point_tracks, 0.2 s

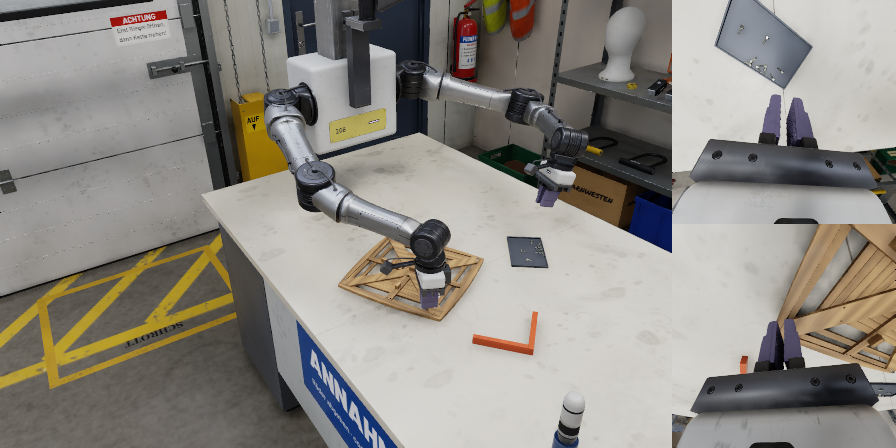R 222 184 1327, 6 86 51, -5 -51 86, 6. L 582 -64 1542, -19 87 45, -23 -49 84, 12. Base. Camera 896, -6 -86 -51
0: (428.9, 258.4, 1.266)
1: (428.9, 303.2, 1.316)
2: (426.8, 296.4, 1.338)
10: (560.6, 160.0, 1.488)
11: (541.2, 197.3, 1.555)
12: (547.4, 202.4, 1.528)
base: (0.000, 0.000, 0.000)

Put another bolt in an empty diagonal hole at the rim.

0: (429.3, 261.2, 1.270)
1: (429.0, 305.1, 1.322)
2: (427.4, 299.8, 1.340)
10: (560.6, 160.0, 1.488)
11: (541.2, 197.3, 1.555)
12: (547.4, 202.5, 1.528)
